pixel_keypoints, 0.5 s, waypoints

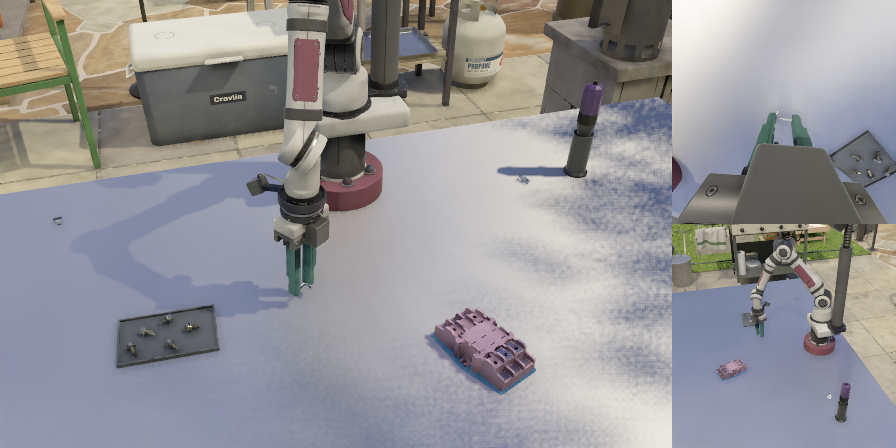R -55 92 1066, -4 80 60, -62 46 -64, 22. Camera 744, -1 -80 -59

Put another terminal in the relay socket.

R498497510468574501465595496
